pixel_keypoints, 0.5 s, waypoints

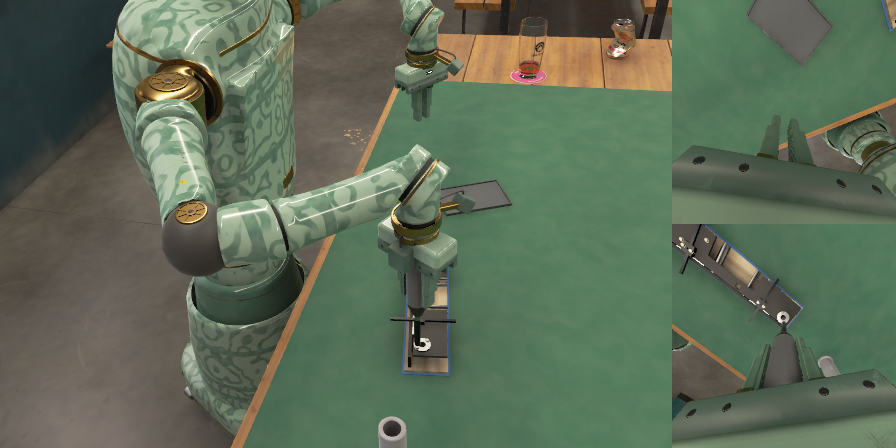R 123 104 962, 9 78 62, 69 40 -60, 33. L 190 -246 1407, 8 78 62, -82 40 -40, 12. Base. Camera 856, -9 -78 -62

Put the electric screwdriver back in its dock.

R551558270548658281560670298 L584258500578337500589330500 B500500500
